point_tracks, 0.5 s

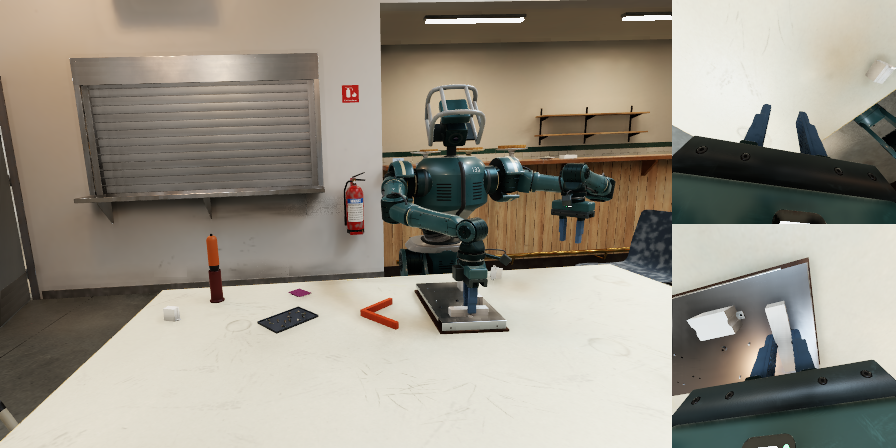R 358 221 1043, 3 98 18, 1 18 -98, 22. L 756 46 1256, 4 98 18, -56 -13 82, 37. Base. Camera 467, -4 -98 -18
0: (470.1, 262.2, 1.022)
1: (466.1, 302.5, 1.064)
2: (471.5, 308.5, 1.023)
10: (572.1, 200.3, 1.234)
11: (560.4, 235.9, 1.279)
12: (578.8, 238.7, 1.233)
base: (0.000, 0.000, 0.000)

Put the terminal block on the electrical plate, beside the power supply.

0: (468.2, 265.0, 1.023)
1: (465.0, 306.0, 1.059)
2: (469.1, 310.6, 1.028)
10: (572.3, 200.6, 1.233)
11: (560.5, 236.1, 1.278)
12: (578.9, 239.0, 1.232)
